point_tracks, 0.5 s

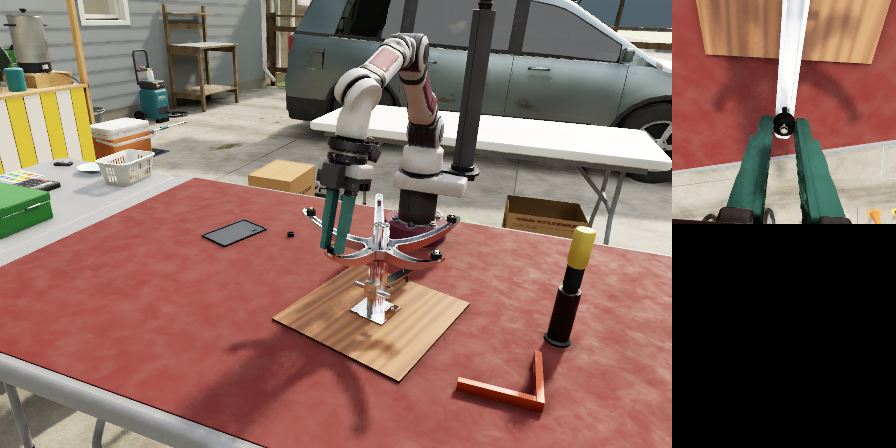R -5 33 791, -16 96 25, 78 28 -56, 18. Camera 557, 3 -92 -40
0: (343.8, 171.4, 0.762)
1: (323.1, 239.6, 0.802)
2: (340.8, 246.4, 0.781)

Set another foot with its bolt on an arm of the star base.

0: (344.2, 172.4, 0.764)
1: (325.3, 241.0, 0.802)
2: (339.3, 246.5, 0.785)
